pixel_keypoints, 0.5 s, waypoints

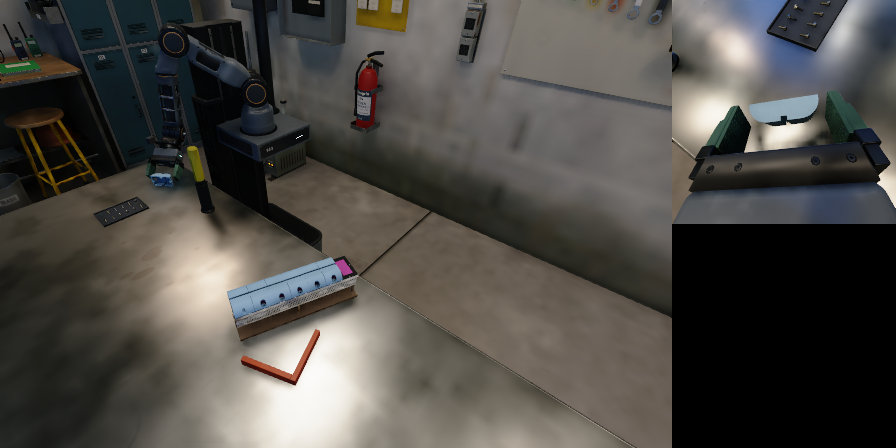R -663 -187 1314, -8 95 -30, -100 -6 6, 94. Base. Camera 1476, 2 -79 -62

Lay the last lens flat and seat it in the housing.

R336388504343430505315428505 B500500500
